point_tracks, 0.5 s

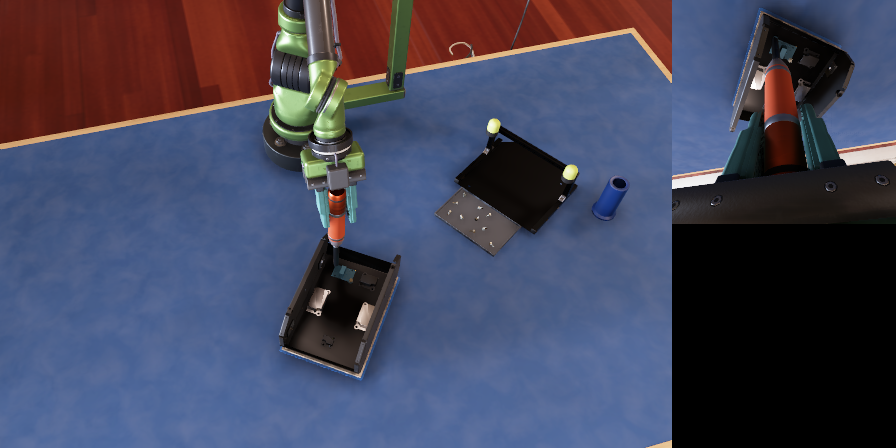R 4 -15 1103, 8 82 57, 97 -19 13, 34. Camera 1086, 0 -57 -82
0: (330.9, 151.5, 1.035)
1: (321.3, 217.4, 1.100)
2: (352.8, 211.4, 1.107)

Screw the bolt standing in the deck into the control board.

0: (329.8, 153.0, 1.039)
1: (323.8, 217.9, 1.104)
2: (349.5, 212.9, 1.110)
